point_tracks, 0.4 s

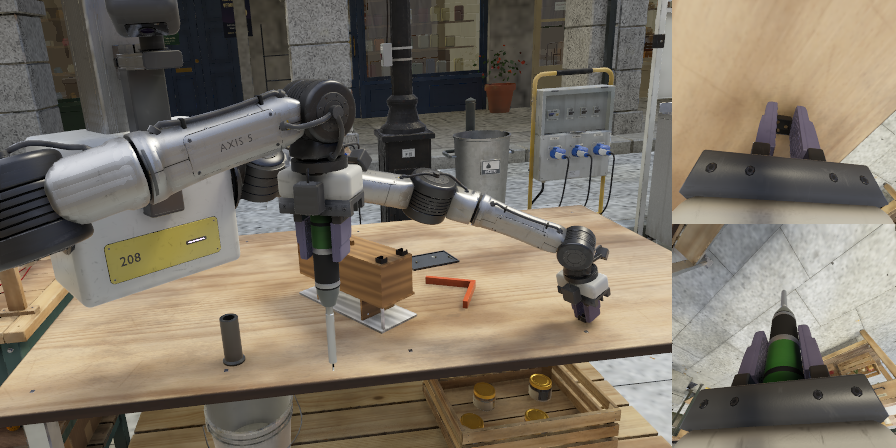R -14 30 719, 6 95 30, 93 5 -36, 33. L 562 196 1257, 32 84 43, 51 23 -83, 18. Base. Camera 629, -6 -95 -30
0: (317.7, 153.5, 0.683)
1: (305.2, 244.7, 0.728)
2: (343.5, 247.6, 0.709)
10: (578.7, 267.3, 1.205)
11: (593.5, 313.6, 1.241)
12: (578.5, 307.4, 1.273)
base: (0.000, 0.000, 0.000)

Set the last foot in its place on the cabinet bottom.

0: (318.3, 152.7, 0.682)
1: (317.2, 245.0, 0.721)
2: (332.0, 246.1, 0.714)
10: (580.6, 239.6, 1.185)
11: (592.4, 286.3, 1.228)
12: (584.5, 283.2, 1.245)
